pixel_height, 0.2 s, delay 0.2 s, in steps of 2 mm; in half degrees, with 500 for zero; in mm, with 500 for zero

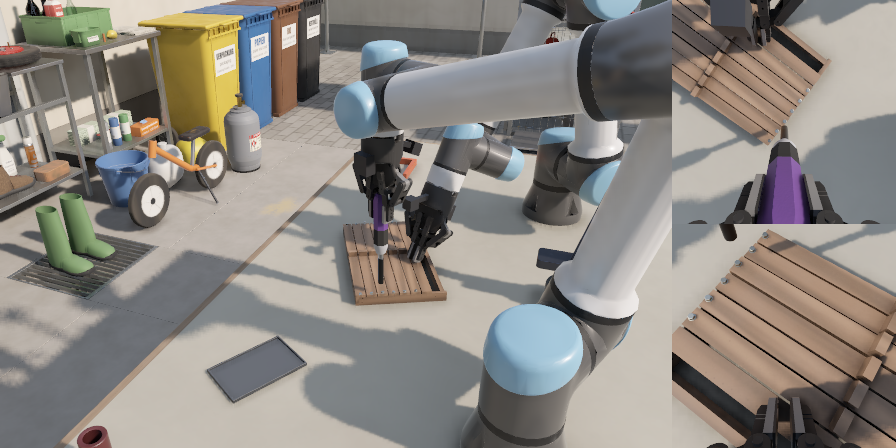R 170 641 1081, -35 90 -27, -62 -1 79, 9. L 76 471 950, 0 100 1, 65 0 -76, 27. Camera 1454, -1 47 88, 100 2 0

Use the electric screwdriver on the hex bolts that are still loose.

R416252403501500500501 L380206492500500500490
